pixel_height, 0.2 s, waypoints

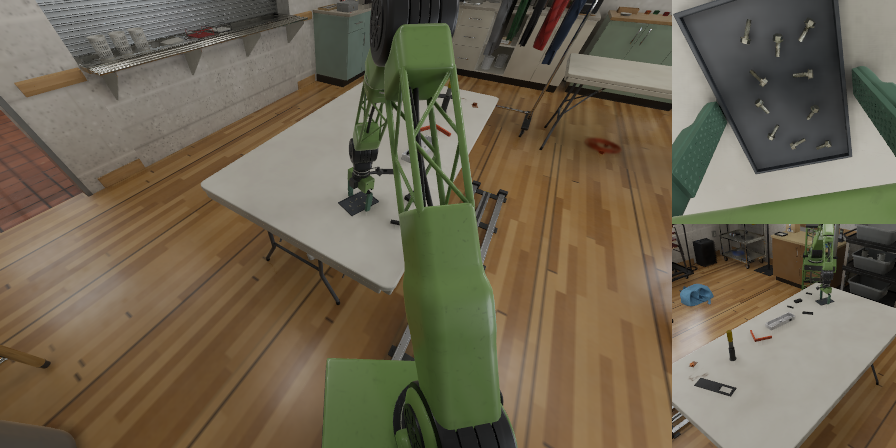R 97 730 793, 1 100 0, 58 0 -81, 104. Base. Head 2 48. Camera 744, 0 74 67, 100 0 0

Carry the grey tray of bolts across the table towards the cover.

R358200014500500500484
